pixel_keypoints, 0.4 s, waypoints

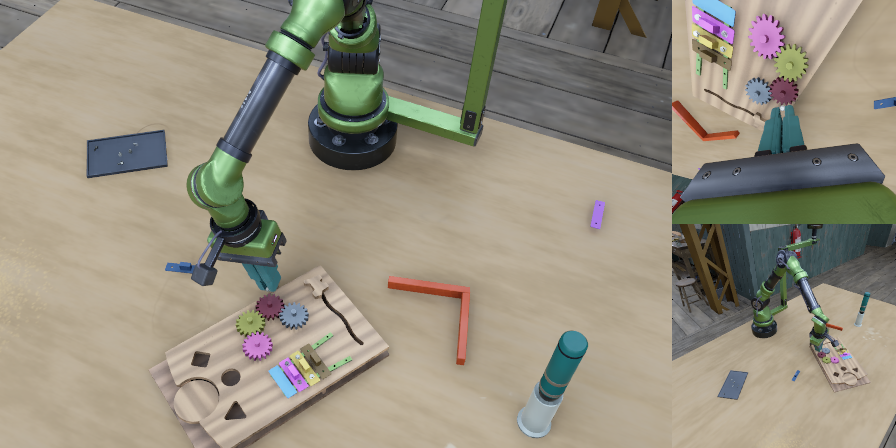R -103 84 1108, 25 62 74, -92 -9 38, 6. Camera 993, 0 -63 -78

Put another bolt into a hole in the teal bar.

R455550467469638463455639454
